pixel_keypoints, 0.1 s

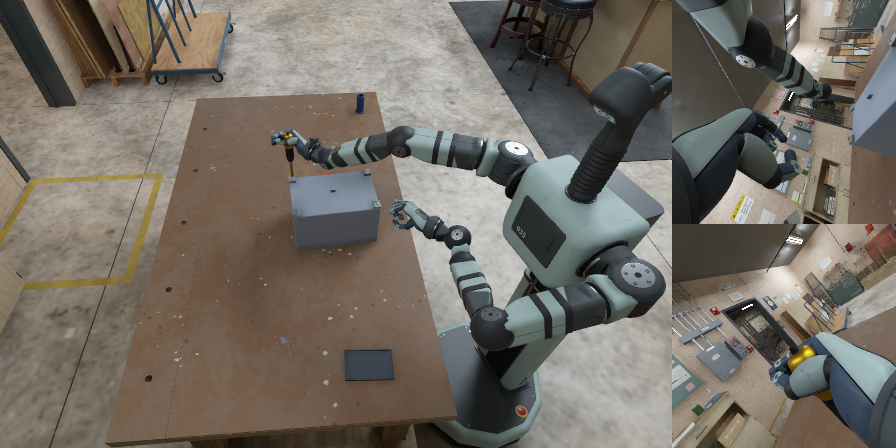R -211 -291 1429, -98 6 -17, -15 -78 61, 0, tips 13 34 101, 18 37 103, 4 32 102, -10 38 102. L 158 -19 1210, -79 21 57, 32 95 8, 6, tips 14 -26 91, 15 -53 92, 5 -37 62, -9 -34 55. Base. Camera 1251, 0 -67 -75

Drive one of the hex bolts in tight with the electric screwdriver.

R473370503439373503438368503t510520490i495472478m501495497r500501500 L591473501555492501552483502t500500500i500500500m500500500r500500500 B500500500
